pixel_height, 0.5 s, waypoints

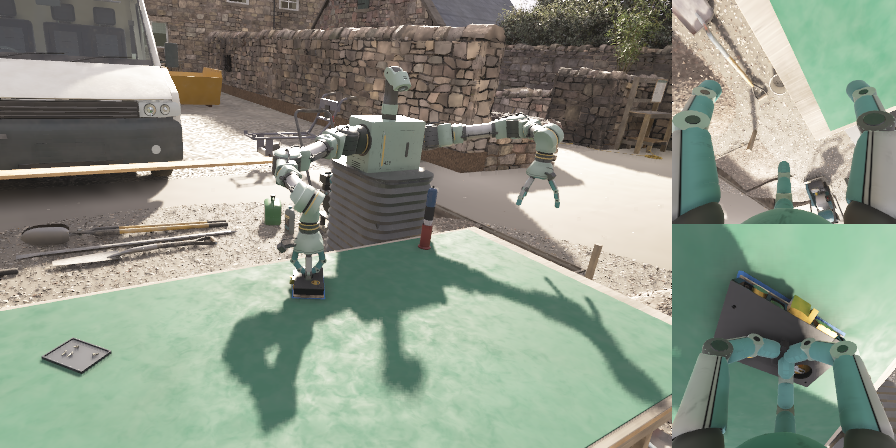R -40 618 1187, 3 100 3, -7 -2 100, 3, tips 0 -12 132, 5 6 130, -5 6 130. L 777 450 1595, 0 100 1, -86 0 -50, 142, tips 0 82 147, 71 -41 147, -71 -41 147. Base. Camera 650, 2 35 94, 100 -7 0

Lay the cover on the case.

R307276029500500500506t500497500i503502500m497502500 L533199199500500500500 B500500500
